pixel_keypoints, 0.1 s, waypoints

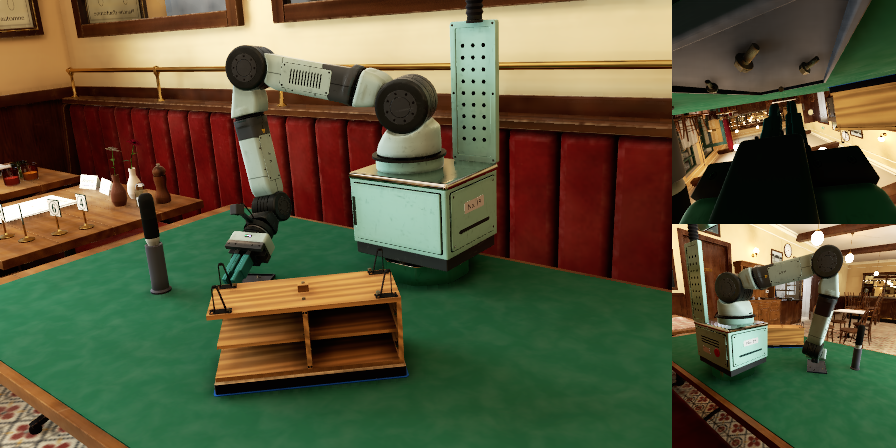R -226 122 1462, -33 72 -61, 91 6 -42, 10. Camera 573, -8 -95 -30

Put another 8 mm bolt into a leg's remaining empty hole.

R419529502
